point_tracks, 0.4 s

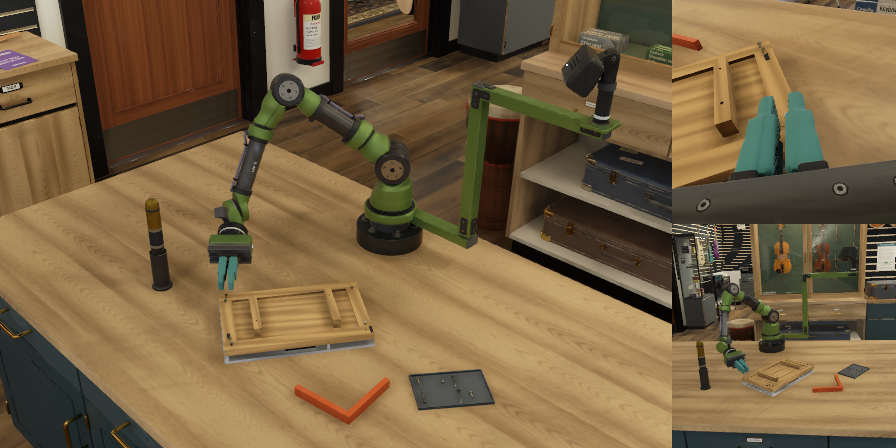R -241 128 1742, -1 73 -68, -100 -1 1, 10. Camera 1051, 0 -87 -50
0: (230.7, 240.6, 1.824)
1: (231.8, 281.3, 1.742)
2: (218.2, 281.2, 1.742)

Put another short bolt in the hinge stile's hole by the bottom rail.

0: (239.2, 239.4, 1.769)
1: (242.0, 285.4, 1.698)
2: (227.9, 285.4, 1.698)
